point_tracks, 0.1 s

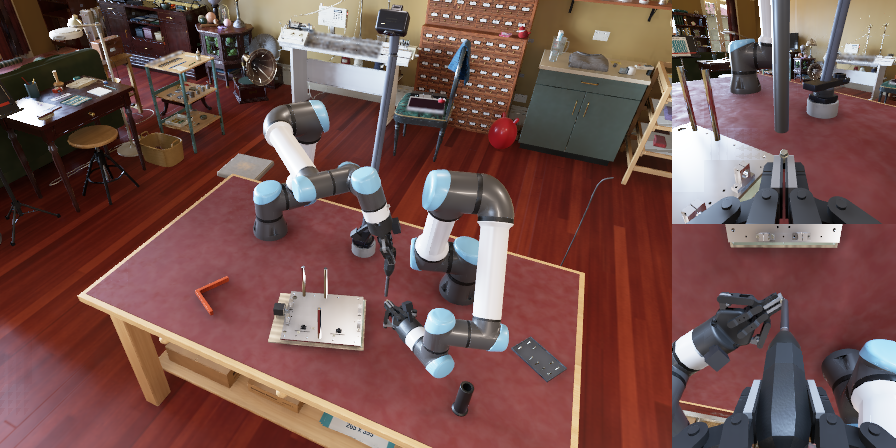R 168 92 1393, 31 78 54, 9 -59 80, 32. L 180 276 1499, -42 -45 78, 91 -25 35, 2. Camera 1252, 2 -79 -61
0: (379.2, 222.5, 1.328)
1: (389.4, 258.4, 1.372)
2: (389.3, 247.5, 1.414)
10: (409.2, 329.2, 1.405)
11: (392.1, 305.1, 1.503)
12: (386.5, 307.2, 1.495)

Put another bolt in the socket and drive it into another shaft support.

0: (379.1, 222.3, 1.327)
1: (389.3, 257.2, 1.376)
2: (389.3, 248.3, 1.409)
10: (408.0, 327.1, 1.409)
11: (390.8, 303.1, 1.506)
12: (385.5, 305.0, 1.499)
